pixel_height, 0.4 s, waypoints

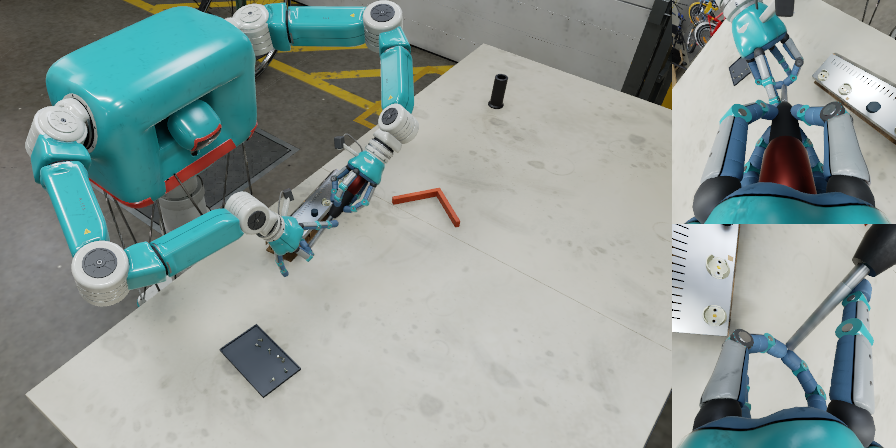R -57 1013 954, 54 79 29, 46 0 -89, 0, tips 0 -6 110, 83 0 119, 0 6 110, -77 0 122. L 15 930 1014, -58 64 -50, -73 -14 67, 23, tips 0 19 121, 18 0 121, 0 -17 121, -18 0 121. Base. Camera 1091, 0 70 71, 100 0 0

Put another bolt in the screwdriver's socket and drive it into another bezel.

R308248078500500500500t500506496i501500499m500488490r500500500 L339205159503496504485t500479487i469502477m499529480r531502479 B500500500
